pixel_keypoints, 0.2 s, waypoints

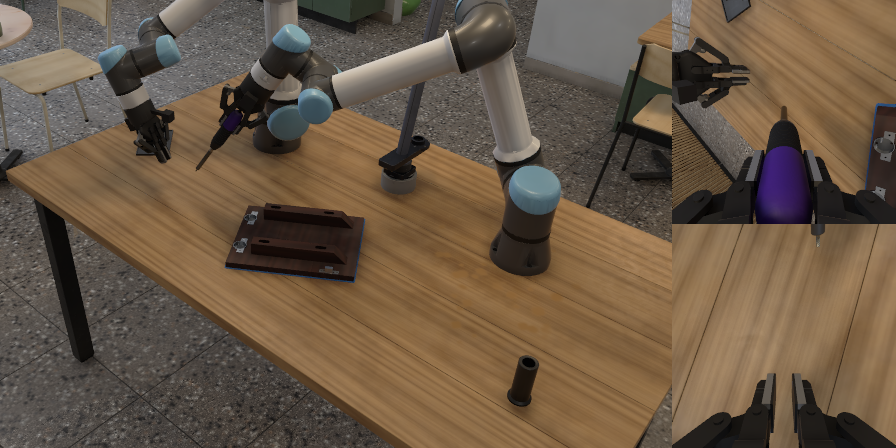R -470 -192 1942, 34 82 45, -39 56 -73, 13. L -259 -254 1789, -58 60 54, 79 56 23, 32. Camera 1866, 4 -81 -59

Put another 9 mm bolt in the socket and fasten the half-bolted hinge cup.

R306325520326381519317389521 L419290485411356486395345490
